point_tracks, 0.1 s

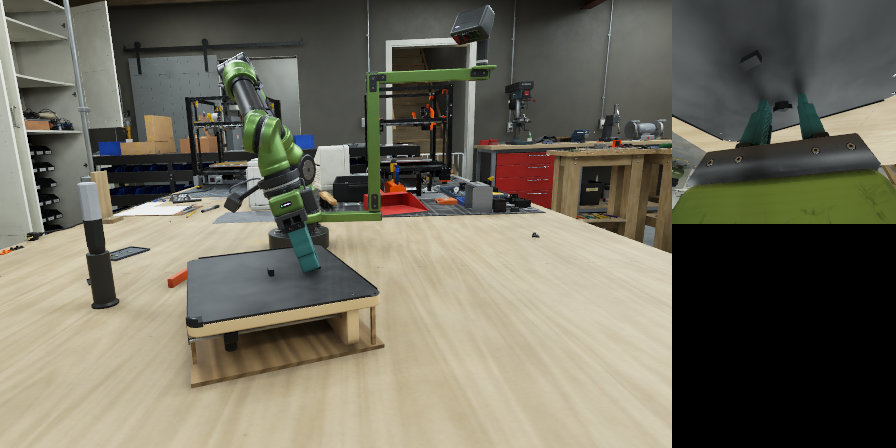R -47 60 709, 32 92 22, -9 -20 98, 38. Camera 301, -3 -98 -20
0: (283.1, 192.1, 0.683)
1: (308.1, 263.2, 0.681)
2: (307.2, 253.6, 0.737)

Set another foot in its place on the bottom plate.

0: (278.5, 193.0, 0.682)
1: (307.0, 262.6, 0.682)
2: (306.3, 253.7, 0.734)
